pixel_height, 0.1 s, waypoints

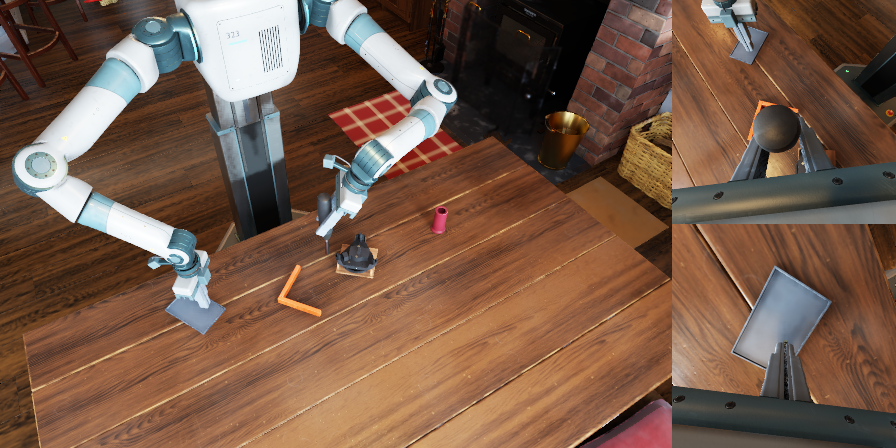R -394 1188 751, 2 100 2, 18 -2 98, 2. L -53 971 851, -49 87 0, 0 1 100, 37. Base. Camera 1220, -1 75 66, 100 2 0

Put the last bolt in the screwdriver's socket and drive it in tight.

R221293060522551481499 L321223251500500500463 B500500500
